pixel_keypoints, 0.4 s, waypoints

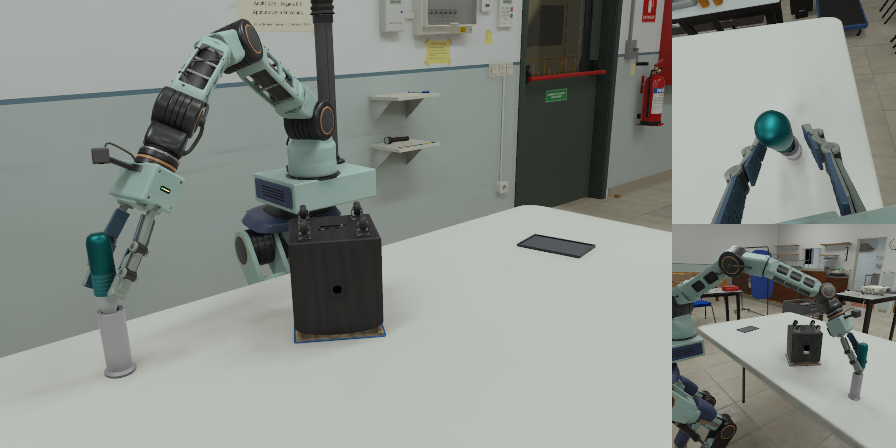R -340 83 858, -32 93 -19, -78 -14 61, 60. Base. Camera 1216, -5 -96 -28

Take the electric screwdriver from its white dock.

R304471500280586514265578487
